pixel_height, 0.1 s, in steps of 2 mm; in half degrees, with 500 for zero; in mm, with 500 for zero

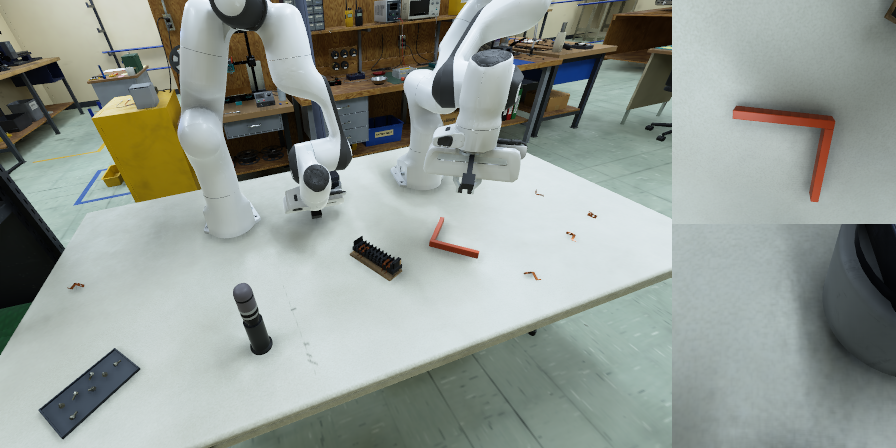R -120 582 910, -15 74 65, 97 0 23, 1. L 283 389 654, 0 100 0, -93 0 37, 12. Camera 1360, -4 59 81, 100 7 0

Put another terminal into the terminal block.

R312206391500500500499
